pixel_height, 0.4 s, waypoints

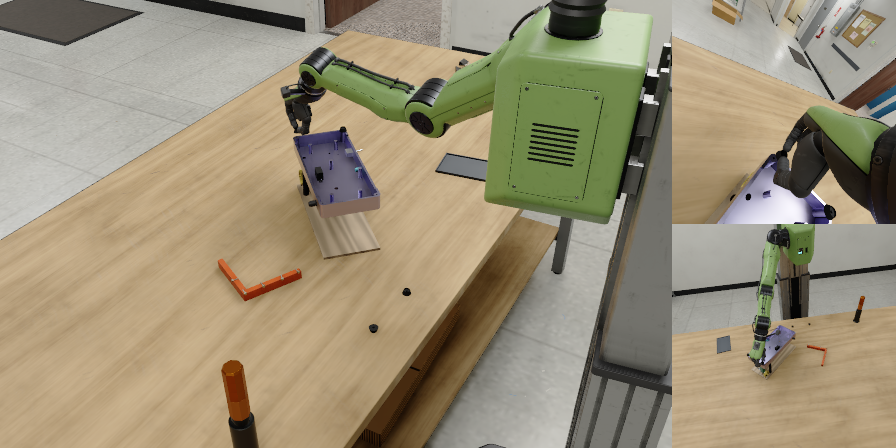R -116 782 1478, 1 100 0, -45 0 89, 3, tips 17 33 106, 18 58 109, 7 45 66, -10 42 59. Base. Camera 937, -2 58 81, 100 4 0

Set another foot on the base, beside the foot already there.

R297136142501498501497t500503498i500496497m500500500r500500500 B500500500
